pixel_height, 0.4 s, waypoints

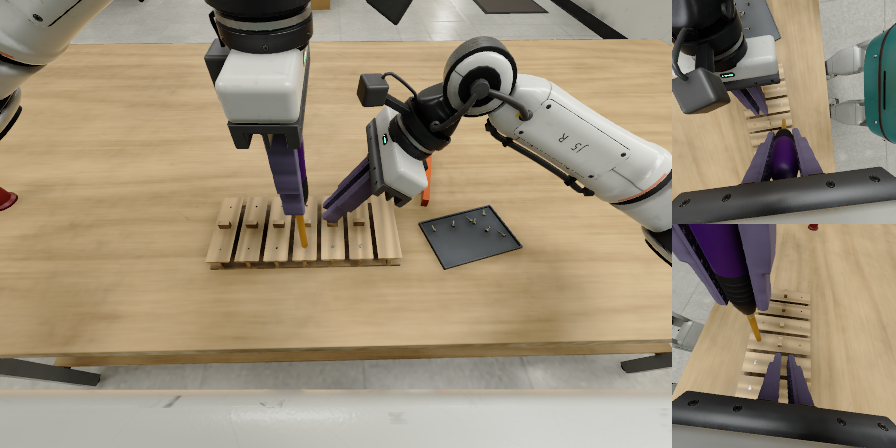R -6 351 276, -57 82 0, 0 0 100, 11. L -49 246 220, -1 100 1, 0 1 -100, 31. Base. Camera 408, 0 82 58, 100 0 0

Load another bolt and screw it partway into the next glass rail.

R332210055500500500500 L295194156500500500469 B500500500
